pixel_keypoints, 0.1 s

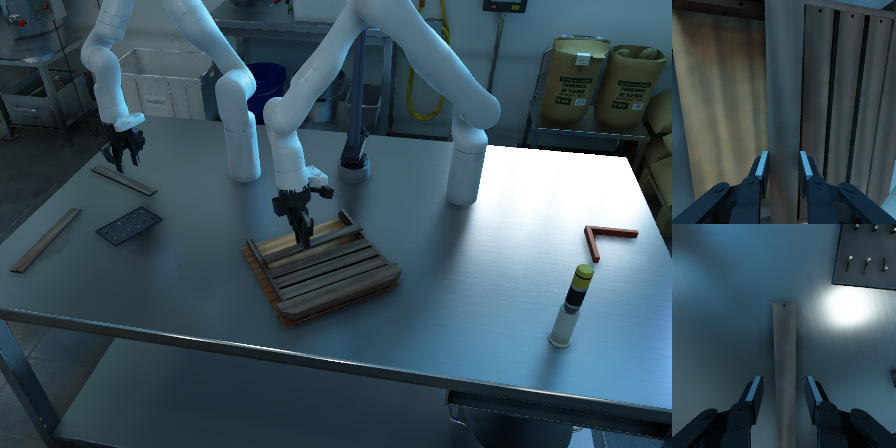R -613 -181 1598, 0 79 62, -56 51 -65, 44. L -82 34 1330, 12 88 47, 44 37 -82, 30. Camera 914, 0 -79 -61

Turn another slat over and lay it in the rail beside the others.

R282355502 L458456501469525504463515499
